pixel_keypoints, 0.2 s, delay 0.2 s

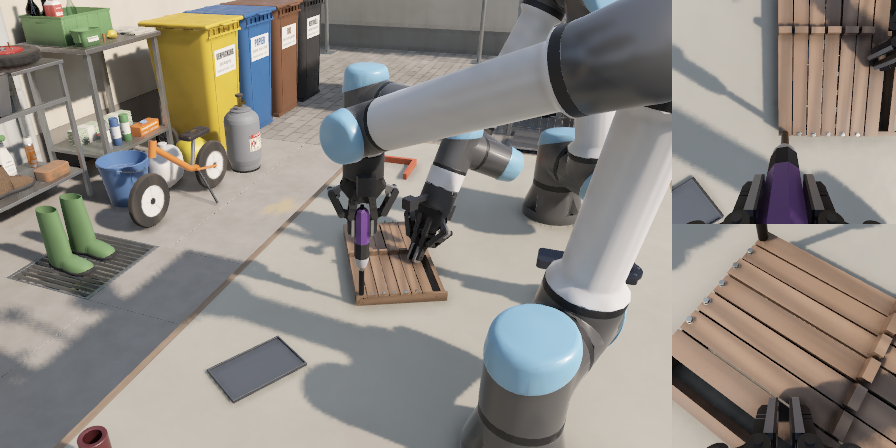R 179 58 1253, -33 92 19, -61 -36 70, 9. L 50 0 1079, 0 88 48, 100 -4 7, 29. Camera 1454, -2 -88 -47

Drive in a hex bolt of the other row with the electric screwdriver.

R599467503585547501574538505 L526400493534489493515489494
